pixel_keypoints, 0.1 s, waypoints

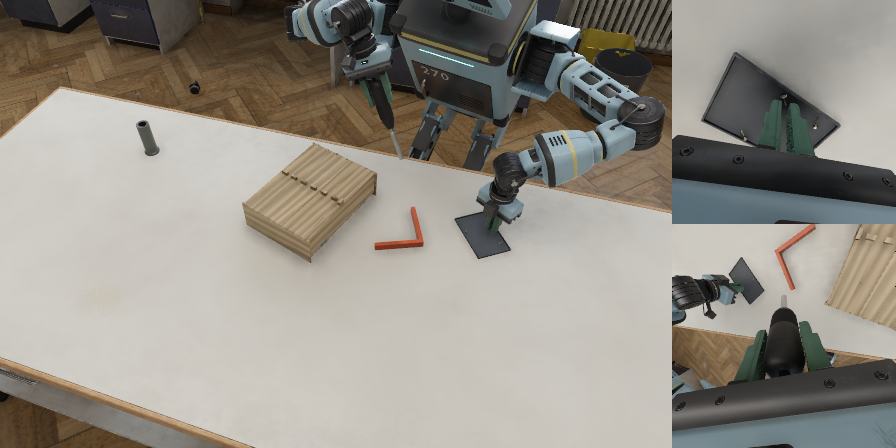R 109 -305 1273, 36 77 52, -91 17 38, 36. L 427 8 1422, 3 65 76, 63 57 -52, 8. Base. Camera 1107, -2 -66 -75

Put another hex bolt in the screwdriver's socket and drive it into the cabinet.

R527243499547311505540313494 L663460505658509504650500504 B500500500
